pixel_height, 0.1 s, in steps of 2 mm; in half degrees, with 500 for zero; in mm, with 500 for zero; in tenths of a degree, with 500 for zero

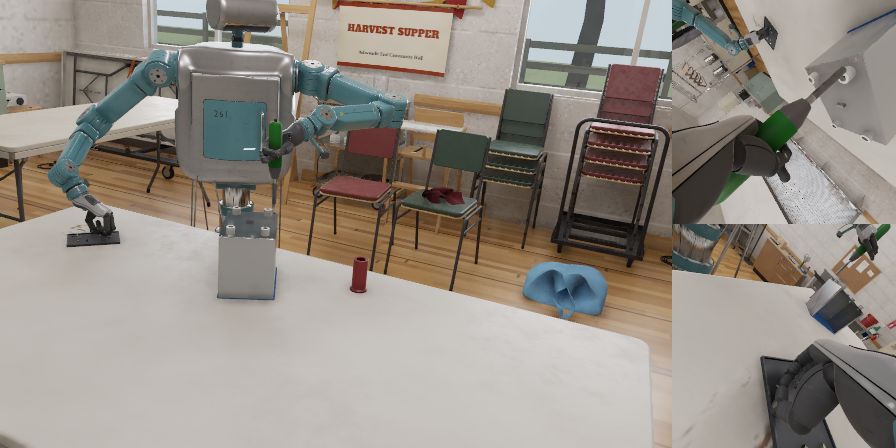R -669 699 1738, 6 100 -2, 94 -7 -34, 0, tips 18 38 106, 19 51 108, 7 44 69. L -134 362 1522, -7 19 -98, 97 -20 -11, 0, tips 18 -62 117, 21 -67 124, 5 -38 120. Base. Camera 1459, 2 33 94, 100 -7 0

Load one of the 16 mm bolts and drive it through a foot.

R102236379t500501500i500498499m500500500 L273156549501500500500t505484490i499517494m500505497
